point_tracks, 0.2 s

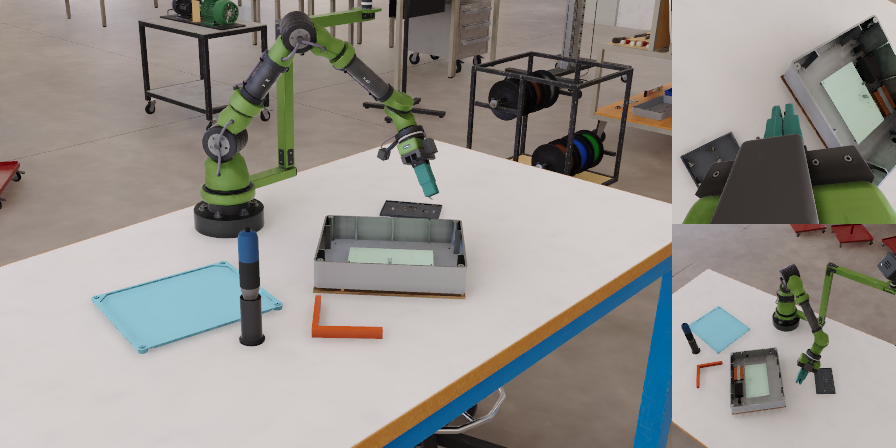R 221 -78 1960, 33 93 -17, -47 1 -88, 6. Camera 803, 0 -92 -39
0: (412.1, 142.4, 1.981)
1: (431.8, 189.6, 1.972)
2: (427.7, 189.2, 1.949)

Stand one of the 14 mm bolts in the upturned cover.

0: (414.5, 147.9, 1.931)
1: (428.0, 198.5, 1.920)
2: (424.4, 197.3, 1.898)
